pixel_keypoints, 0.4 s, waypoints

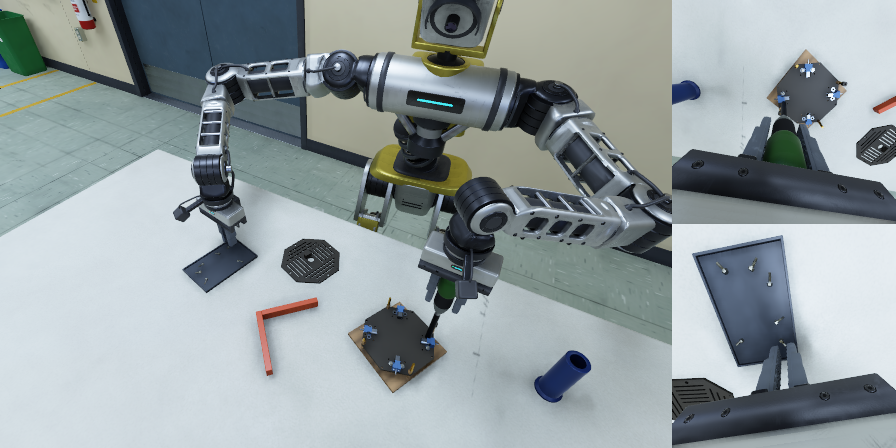R -265 37 871, -2 71 70, -80 -44 42, 10. L 186 130 606, -4 74 67, -88 -35 33, 36. Base. Camera 658, 4 -73 -68

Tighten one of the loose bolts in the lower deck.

R385472514398530512391522513 L626541501593602498619620504 B500500500
